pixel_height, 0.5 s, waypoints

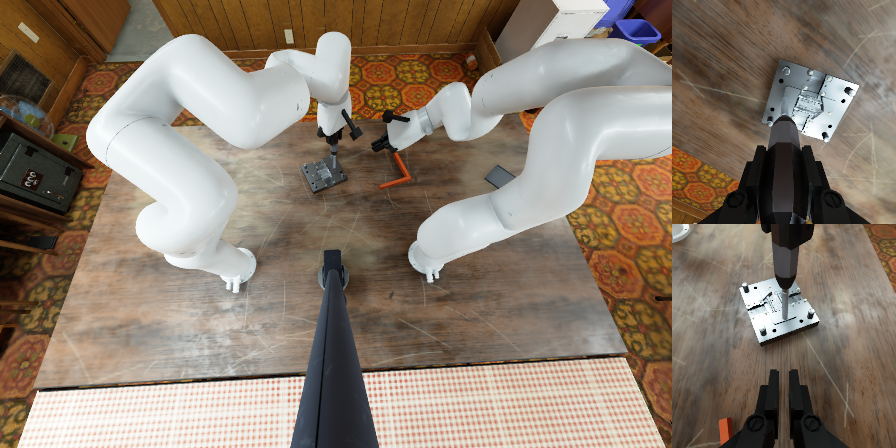R 152 632 543, -77 64 -4, -5 0 100, 8. L -7 580 538, -1 100 2, -73 1 -68, 29. Camera 782, 0 93 36, 100 0 0

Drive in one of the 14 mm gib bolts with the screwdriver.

R378144150500500500501 L332135212500500501471
